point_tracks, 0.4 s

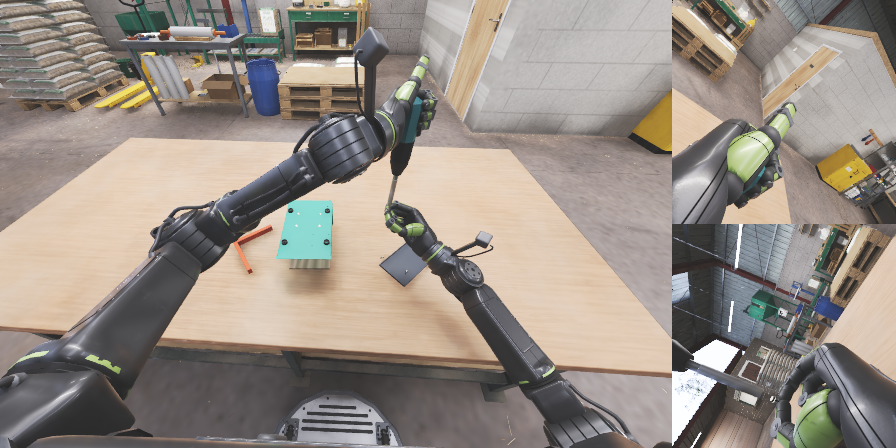R 108 -29 544, -94 -32 -13, 14 -70 70, 0, tips 18 39 106, 19 51 108, 6 44 67, -10 41 59, -21 40 54. L 182 -190 378, 99 -8 15, 16 72 -68, 0, tips 65 -96 79, 22 -37 71, 5 -35 73, -11 -34 73, -29 -48 79. Base. Head 2 47. Camera 1368, 0 -68 -73
0: (427.4, 226.8, 0.559)
1: (381.7, 213.3, 0.537)
2: (381.7, 207.6, 0.551)
3: (0.018, 0.039, 0.106)
4: (0.019, 0.051, 0.108)
5: (0.006, 0.044, 0.067)
6: (-0.010, 0.041, 0.059)
7: (-0.021, 0.040, 0.054)
10: (376.4, 105.6, 0.360)
11: (450.6, 107.9, 0.371)
12: (444.6, 103.2, 0.385)
13: (0.065, -0.096, 0.079)
14: (0.022, -0.037, 0.071)
15: (0.005, -0.035, 0.073)
16: (-0.011, -0.034, 0.073)
17: (-0.029, -0.048, 0.079)
base: (0.000, 0.000, 0.000)
head: (0.034, 0.819)

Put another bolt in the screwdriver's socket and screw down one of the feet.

0: (427.5, 226.9, 0.559)
1: (381.7, 213.4, 0.536)
2: (381.7, 207.6, 0.550)
3: (0.018, 0.042, 0.105)
4: (0.020, 0.048, 0.106)
5: (0.006, 0.044, 0.066)
7: (-0.021, 0.041, 0.053)
10: (376.0, 106.7, 0.361)
11: (449.7, 109.5, 0.373)
12: (443.8, 104.8, 0.387)
14: (0.022, -0.039, 0.065)
15: (0.005, -0.038, 0.065)
16: (-0.011, -0.036, 0.067)
17: (-0.029, -0.048, 0.077)
head: (0.035, 0.820)
